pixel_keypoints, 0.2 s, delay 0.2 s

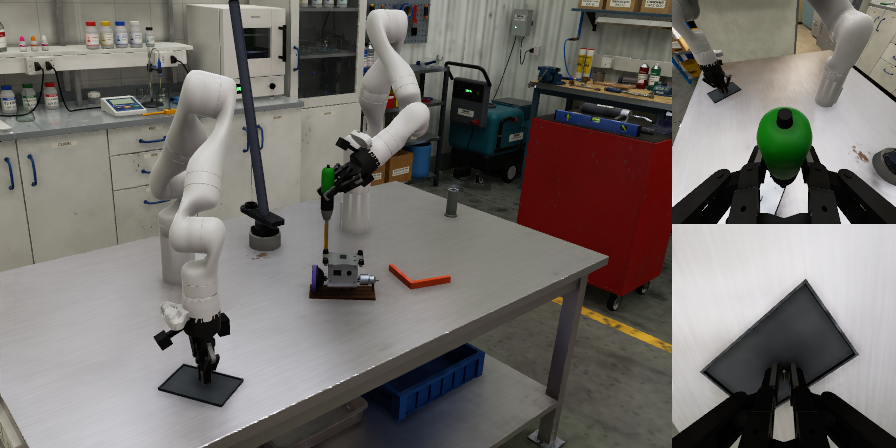R -275 308 1324, -3 93 37, -51 -33 80, 11. L -19 -90 1668, -77 62 -15, -43 -33 84, 34. Camera 804, 4 -93 -36

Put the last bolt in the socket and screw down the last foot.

R372641505378721503371708506 L527408496491447488494450505
